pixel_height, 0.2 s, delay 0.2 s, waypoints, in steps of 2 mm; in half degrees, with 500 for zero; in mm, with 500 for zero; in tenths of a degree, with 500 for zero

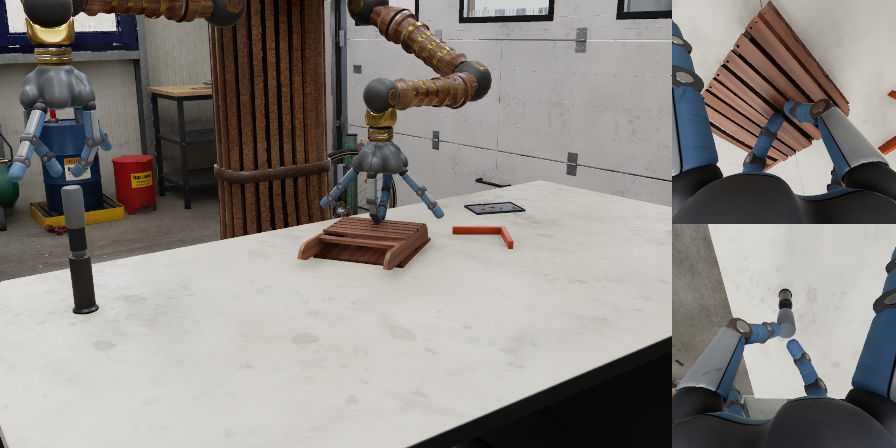R -490 231 1250, 0 100 0, 98 0 -19, 20, tips 0 -20 179, 146 0 157, 0 19 179, -143 0 160. L 98 429 1635, -1 100 2, 39 -1 92, 8, tips 0 14 179, 143 0 160, 0 -14 180, -146 0 157. Base. Camera 1266, 0 27 96, 100 2 0

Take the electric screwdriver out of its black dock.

R066166518500500500499t500500500i500500500m500500500r497500497 L381213419499500499499t500499500i504500496m500501500r500500500 B500501500
